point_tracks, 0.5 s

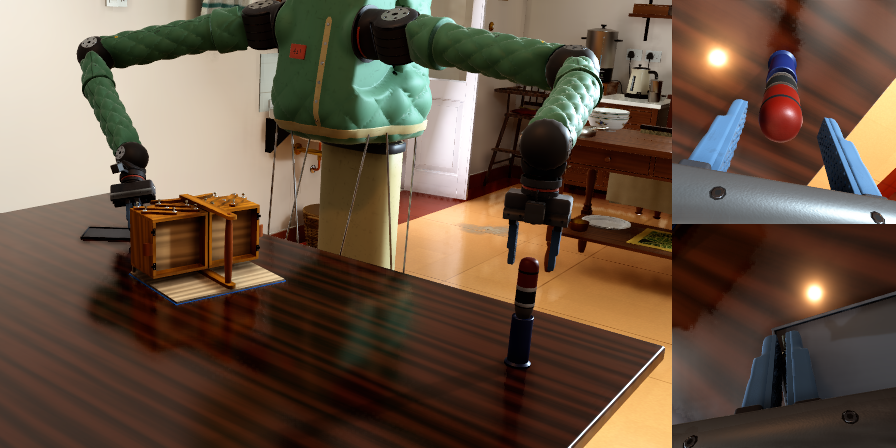R -530 4 2101, 13 89 -43, -99 14 -2, 6. L 348 64 1426, -5 96 27, 92 15 -35, 59. Camera 631, 5 -96 -27
0: (132.0, 184.7, 2.154)
1: (138.0, 223.8, 2.102)
2: (128.2, 225.2, 2.101)
10: (538.5, 193.5, 1.394)
11: (553.2, 262.6, 1.412)
12: (508.2, 255.4, 1.440)

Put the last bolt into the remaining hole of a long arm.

0: (142.9, 159.9, 2.094)
1: (154.5, 200.2, 2.053)
2: (148.4, 203.1, 2.060)
10: (538.8, 193.4, 1.394)
11: (553.5, 262.6, 1.412)
12: (508.5, 255.4, 1.440)
